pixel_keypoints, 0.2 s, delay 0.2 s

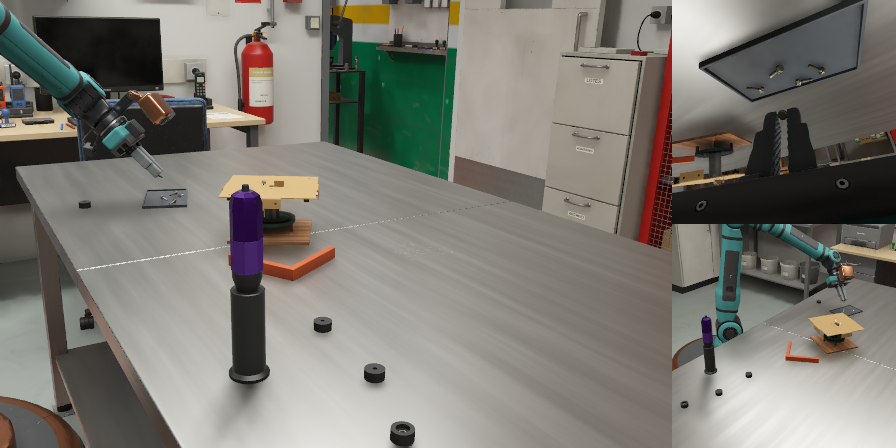R -404 -121 1488, 67 70 23, -2 -29 96, 8. Base. Camera 398, 2 -96 -29

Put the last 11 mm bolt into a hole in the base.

R313328471337406470341403465 B500500500
